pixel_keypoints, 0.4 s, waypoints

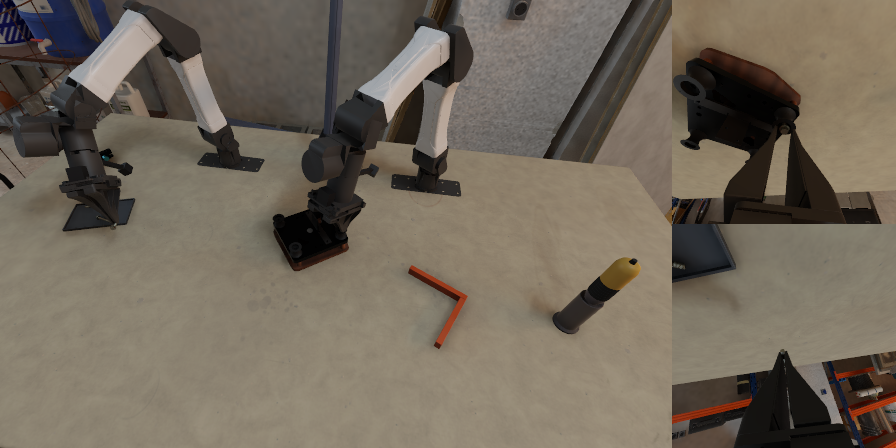R -501 -12 743, 21 97 14, 97 -22 13, 3. L 13 3 745, -23 80 55, 71 52 -47, 17. Camera 618, 1 -69 -73

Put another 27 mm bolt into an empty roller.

R288418478306497469314493469 L520430501512505504500492503
